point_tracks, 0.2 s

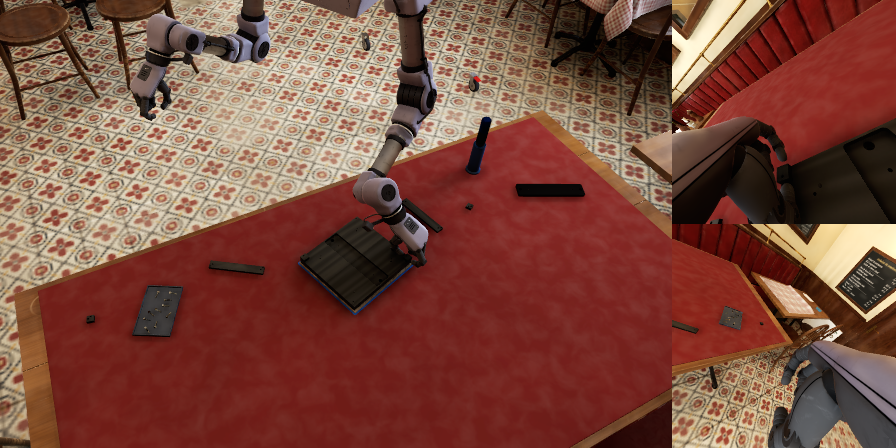R -496 -308 1463, -1 64 77, -56 64 -53, 16, tips 15 25 108, 23 68 109, 5 43 74, -11 40 66, -27 37 60. L 199 97 1452, 3 64 77, -83 -41 38, 17, tips 15 -24 108, 23 -68 110, 5 -43 74, -11 -40 66, -27 -38 59. Base. Camera 1205, 0 -64 -77
0: (145.5, 75.9, 1.371)
1: (161.8, 109.3, 1.473)
2: (152.3, 116.0, 1.454)
3: (0.015, 0.025, 0.108)
4: (0.023, 0.068, 0.109)
5: (0.005, 0.043, 0.074)
6: (-0.011, 0.040, 0.066)
7: (-0.027, 0.037, 0.060)
10: (410.4, 230.8, 1.359)
11: (401.2, 255.2, 1.459)
12: (412.8, 261.0, 1.445)
13: (0.015, -0.024, 0.108)
14: (0.023, -0.068, 0.110)
15: (0.005, -0.043, 0.074)
16: (-0.011, -0.040, 0.066)
17: (-0.027, -0.038, 0.059)
base: (0.000, 0.000, 0.000)

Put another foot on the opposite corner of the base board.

0: (145.6, 75.8, 1.371)
1: (161.8, 109.2, 1.473)
2: (152.4, 116.0, 1.454)
3: (0.015, 0.024, 0.108)
7: (-0.027, 0.037, 0.059)
10: (410.3, 230.7, 1.360)
11: (401.0, 254.9, 1.460)
12: (412.9, 260.9, 1.445)
13: (0.015, -0.023, 0.110)
